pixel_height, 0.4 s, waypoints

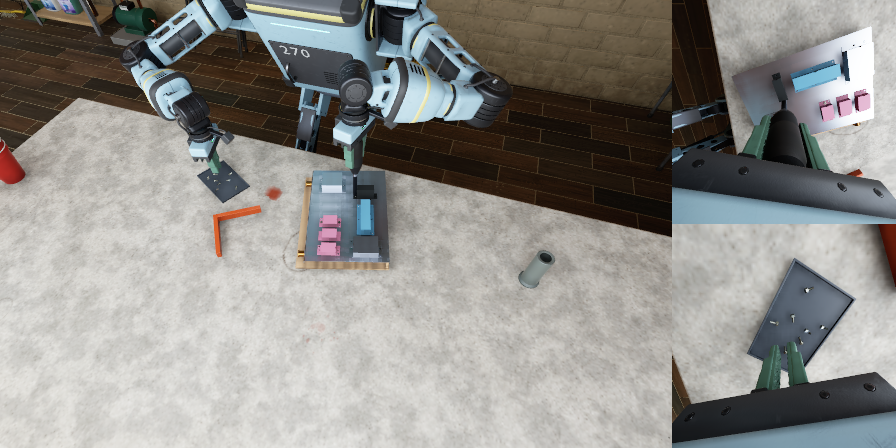R -388 818 821, 2 100 0, -11 0 -99, 11. L 25 672 697, 1 100 -1, -55 0 -84, 37. Base. Camera 857, -3 81 59, 100 3 0

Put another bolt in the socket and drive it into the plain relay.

R216168032500504500500 L354159178500500500490 B500500500
